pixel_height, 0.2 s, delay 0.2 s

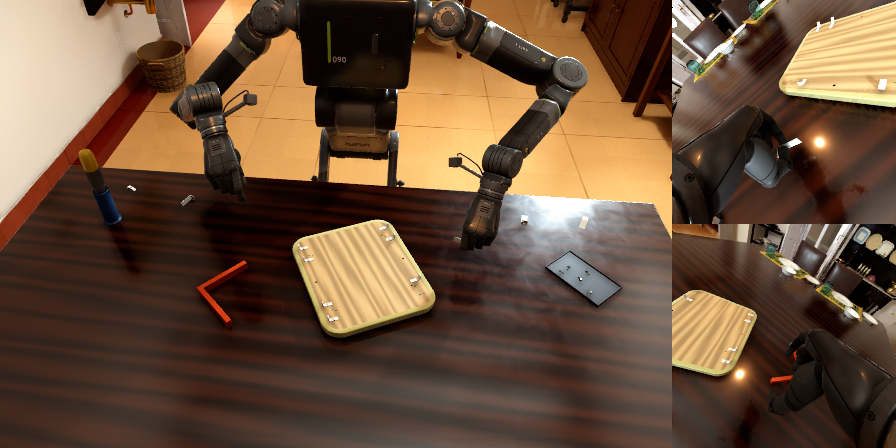R -219 752 915, 26 96 -6, 16 -11 -98, 40, tips 15 8 120, 15 83 117, 6 43 74, -10 40 66, -22 39 59. L 305 896 874, -10 99 3, 37 1 93, 0, tips 17 -38 106, 19 -50 107, 7 -45 63, -10 -43 56, -22 -42 51. Base. Camera 943, -1 68 73, 100 1 0

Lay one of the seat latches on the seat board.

R270189182495507468476t501517487i502483491m500500500r500500500l500500500 L426236065506490503501t501494497i501506495m500501500r500500500l501500501 B500500500
